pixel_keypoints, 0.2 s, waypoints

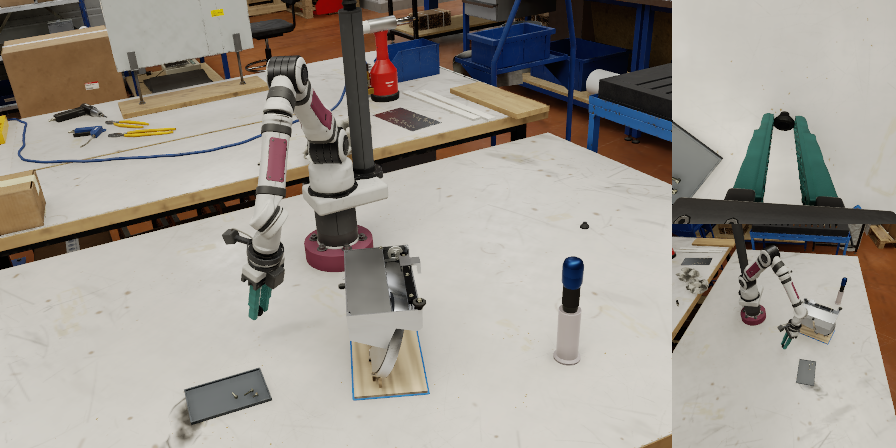R -156 172 1353, -15 75 64, 60 -45 66, 21. Camera 818, -10 -89 -45

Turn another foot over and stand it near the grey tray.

R420539498427616494433607484
